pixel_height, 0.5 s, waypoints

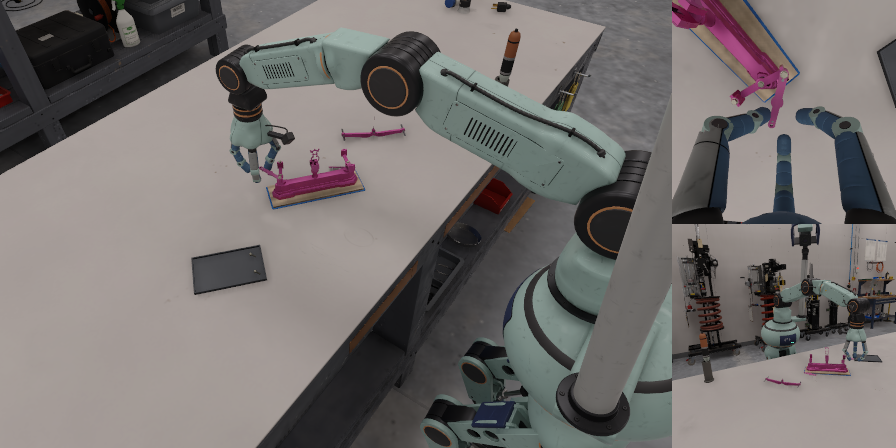R -184 750 881, 0 100 0, -81 0 -59, 33, tips 0 -26 147, 20 12 146, -20 12 146. Base. Camera 836, 0 73 69, 100 1 0

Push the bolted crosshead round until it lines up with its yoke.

R256170086500494500498t500504498i500500500m499500500 B500500500
